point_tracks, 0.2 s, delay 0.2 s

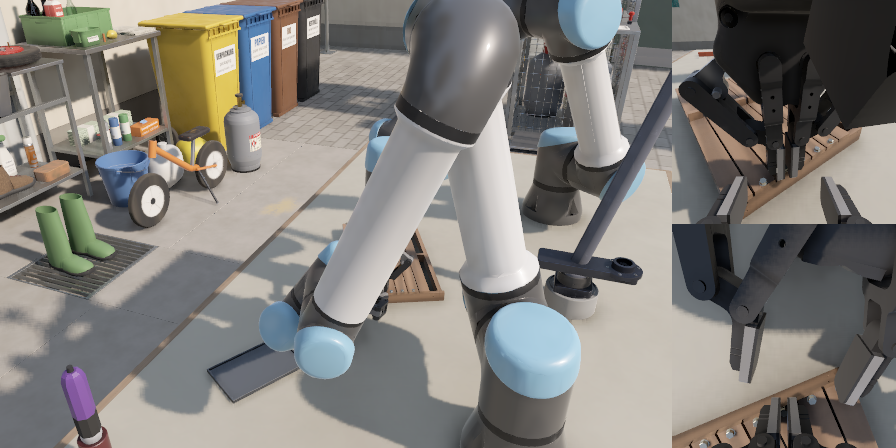R 90 118 1145, 0 89 46, -94 -16 31, 5. L 62 138 1110, 52 -7 85, 83 25 -49, 54. Camera 1454, -2 -88 -47
0: (382.0, 228.7, 1.090)
1: (385.3, 282.4, 1.141)
2: (373.6, 280.0, 1.149)
10: (334.4, 305.8, 1.008)
11: (383.0, 299.6, 1.091)
12: (350.5, 287.9, 1.128)

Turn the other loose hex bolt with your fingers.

0: (383.2, 237.2, 1.101)
1: (386.3, 289.5, 1.154)
2: (376.8, 287.7, 1.160)
10: (334.4, 305.9, 1.008)
11: (383.0, 299.7, 1.092)
12: (350.6, 288.0, 1.128)
